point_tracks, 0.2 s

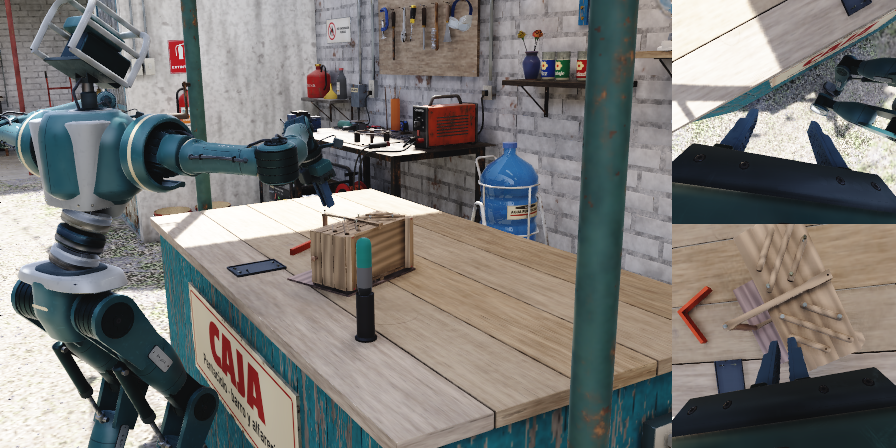R -22 -59 1824, 34 84 42, 56 18 -81, 12. L -646 -189 2212, 36 92 14, -26 24 -93, 69. Base. Camera 599, -3 -97 -24
0: (310.3, 160.2, 1.774)
1: (323.2, 199.6, 1.837)
2: (329.9, 201.5, 1.811)
10: (116.3, 127.7, 2.196)
11: (123.7, 165.7, 2.170)
12: (138.8, 161.2, 2.254)
base: (0.000, 0.000, 0.000)

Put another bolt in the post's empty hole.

0: (306.2, 157.0, 1.788)
1: (314.4, 197.8, 1.849)
2: (322.4, 199.3, 1.826)
10: (116.2, 127.8, 2.196)
11: (123.7, 165.7, 2.170)
12: (138.8, 161.2, 2.254)
